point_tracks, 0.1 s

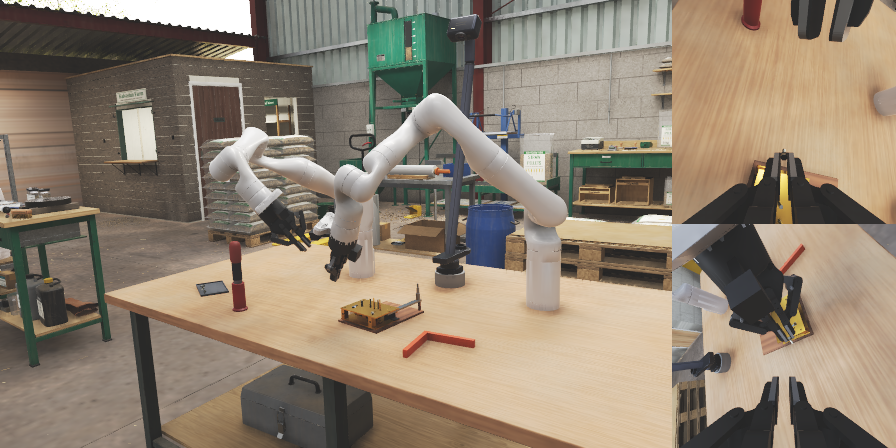R -98 54 1527, 69 72 7, -69 68 -26, 11. L -1 136 1489, -15 76 63, 47 -51 72, 7. Camera 1297, -5 -98 -18
0: (272.1, 211.4, 1.518)
1: (304.9, 237.9, 1.531)
2: (297.3, 245.3, 1.523)
10: (341.7, 239.8, 1.414)
11: (336.9, 268.7, 1.499)
12: (332.5, 274.2, 1.480)

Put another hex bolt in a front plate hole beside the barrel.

0: (262.2, 206.2, 1.543)
1: (293.3, 233.9, 1.552)
2: (284.5, 241.3, 1.553)
10: (342.9, 238.9, 1.439)
11: (342.7, 276.4, 1.494)
12: (339.6, 279.4, 1.477)
